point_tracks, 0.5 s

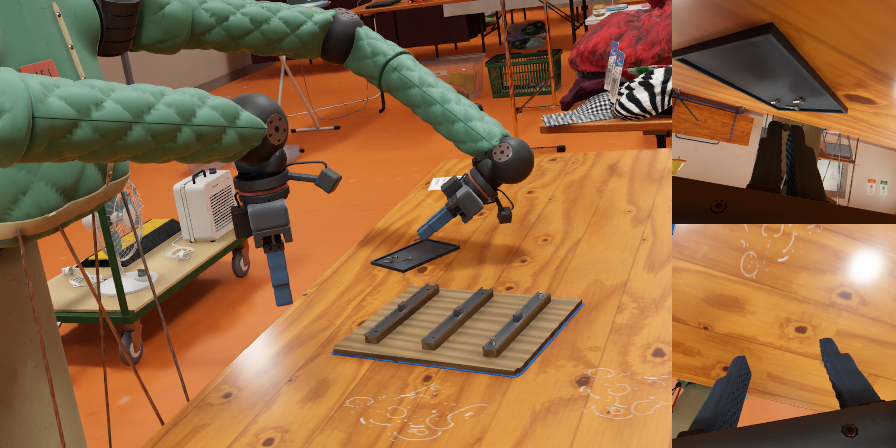R -71 81 1287, 15 95 28, 13 26 -96, 60. L 169 15 1902, -74 64 21, -3 29 -96, 6. Camera 635, -15 -95 -29
0: (263.9, 196.6, 1.253)
1: (277.8, 276.1, 1.325)
2: (282.5, 296.1, 1.248)
10: (472.7, 190.1, 1.876)
11: (424.3, 232.8, 1.889)
12: (423.6, 228.8, 1.914)

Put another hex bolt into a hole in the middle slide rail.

0: (263.6, 196.9, 1.252)
1: (277.5, 276.5, 1.324)
2: (282.2, 296.6, 1.248)
10: (456.6, 168.6, 1.786)
11: (420.8, 225.7, 1.800)
12: (421.2, 223.9, 1.820)
